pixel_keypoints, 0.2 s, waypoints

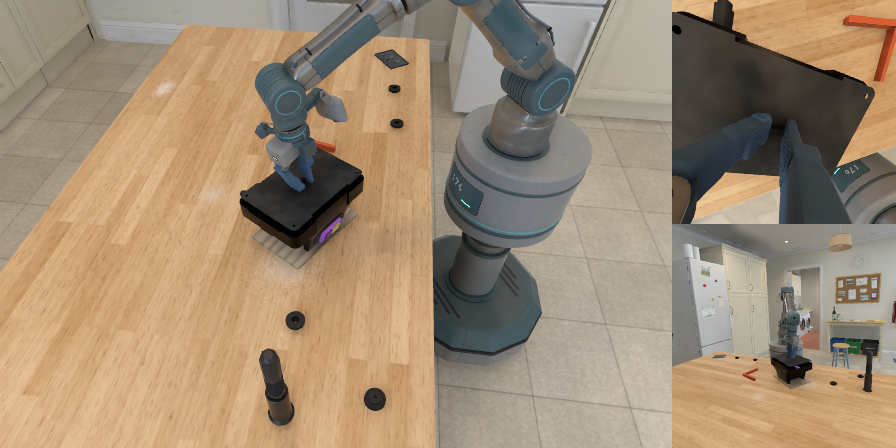R -69 -104 1037, 12 54 83, 62 -70 37, 17. Base. Camera 858, 0 -67 -74

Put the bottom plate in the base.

R458379507464441507473427504 B500500500
